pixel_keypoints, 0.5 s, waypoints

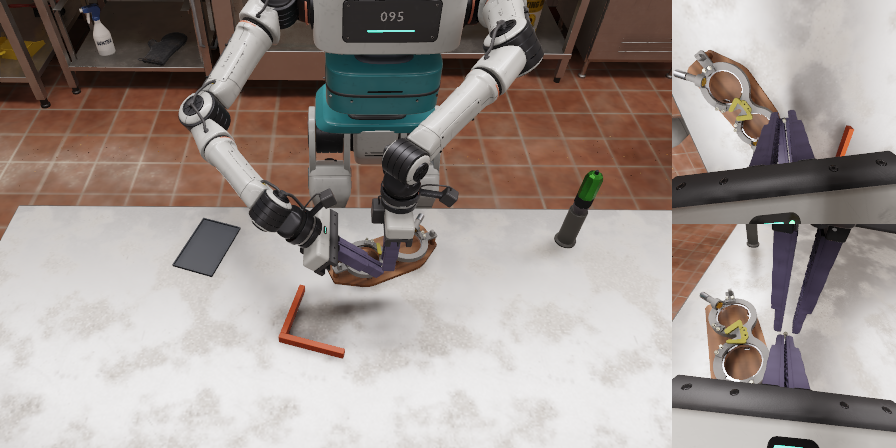R 80 90 1132, 76 44 48, -1 74 -67, 2. L 103 71 1111, -4 67 74, 0 74 -67, 15. Base. Camera 984, 0 -67 -74

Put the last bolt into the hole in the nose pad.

R493528500538561498539570502 L559495506551566505550546505 B500500500
